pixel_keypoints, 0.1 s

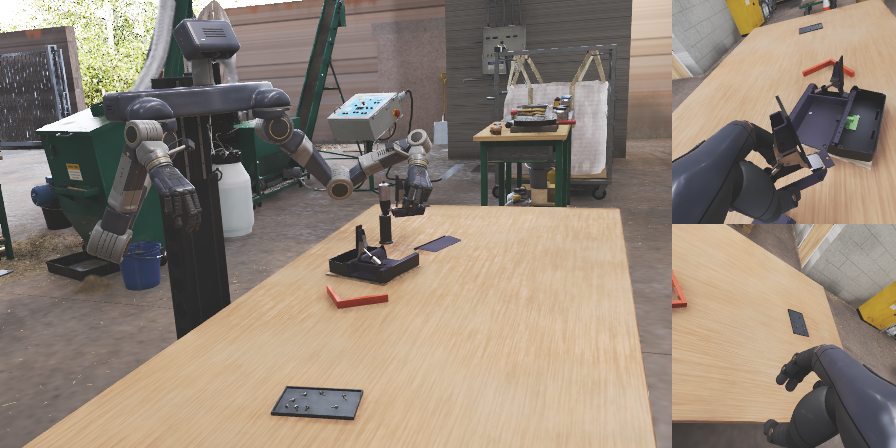R -352 0 1500, 6 97 24, 71 13 -70, 42, tips 15 19 124, 23 75 125, 6 75 125, -10 40 67, -21 39 60. L 221 -48 2014, -27 95 17, -17 -22 96, 22, tips 15 -29 124, 23 -65 125, 6 -66 125, -11 -43 56, -22 -42 51. Base. Camera 580, -6 -97 -23

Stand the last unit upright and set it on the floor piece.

R344423500344496498356501502t500500500r500500500l500500499 L577427479565480480565483487t502485496i500508497m500507497r500500500l500500500 B500500500
